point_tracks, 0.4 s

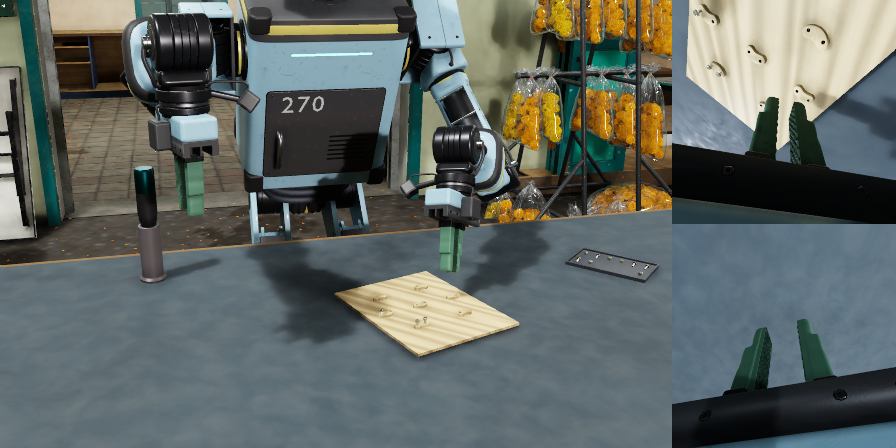R -193 -28 929, 0 95 31, 50 27 -83, 26. L 192 69 1181, -8 99 -14, 63 16 76, 12. Base. Camera 513, 0 -95 -32
0: (183.9, 111.9, 0.892)
1: (184.5, 197.8, 0.948)
2: (195.8, 206.4, 0.910)
10: (452.9, 194.3, 1.198)
11: (453.4, 264.9, 1.193)
12: (443.7, 262.6, 1.169)
base: (0.000, 0.000, 0.000)

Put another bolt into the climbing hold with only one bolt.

0: (183.9, 111.9, 0.892)
1: (184.4, 197.8, 0.948)
2: (195.7, 206.4, 0.910)
10: (497.9, 189.3, 1.252)
11: (488.8, 255.9, 1.239)
12: (487.9, 251.4, 1.209)
